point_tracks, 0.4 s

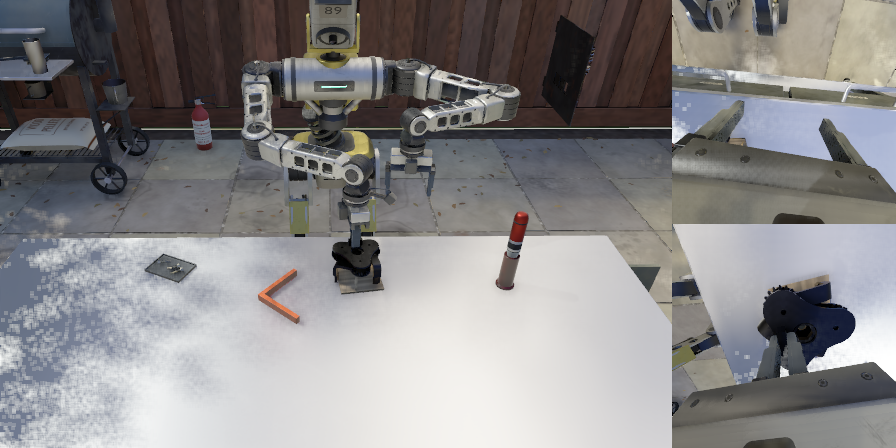R 49 42 1369, -1 82 57, 16 57 -81, 11. L 205 -96 1494, 0 82 58, 99 6 -9, 105. Base. Camera 1685, 1 -82 -58
0: (355.4, 200.1, 1.301)
1: (352.8, 235.6, 1.382)
2: (355.1, 242.6, 1.357)
10: (410.7, 151.3, 1.425)
11: (429.6, 190.4, 1.489)
12: (385.2, 187.8, 1.500)
base: (0.000, 0.000, 0.000)

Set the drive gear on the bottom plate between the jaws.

0: (355.8, 201.2, 1.302)
1: (353.7, 237.9, 1.379)
2: (355.2, 242.4, 1.363)
10: (410.7, 151.2, 1.425)
11: (429.6, 190.3, 1.489)
12: (385.2, 187.8, 1.500)
